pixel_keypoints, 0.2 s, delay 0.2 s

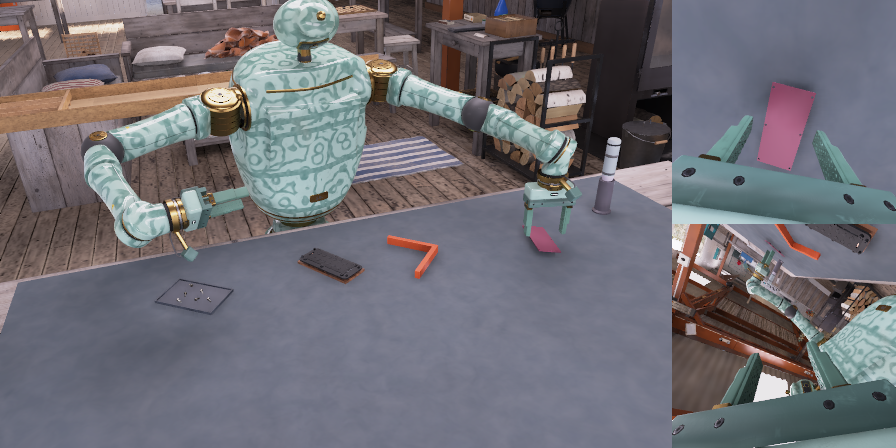R -203 -53 1216, 87 -26 41, -31 35 88, 57. L 515 13 1424, 5 88 47, -100 6 -1, 77. Base. Camera 1503, -5 -88 -47

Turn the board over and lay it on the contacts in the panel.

R348482500406450500400471500 L713444502688512502724509502 B500500500
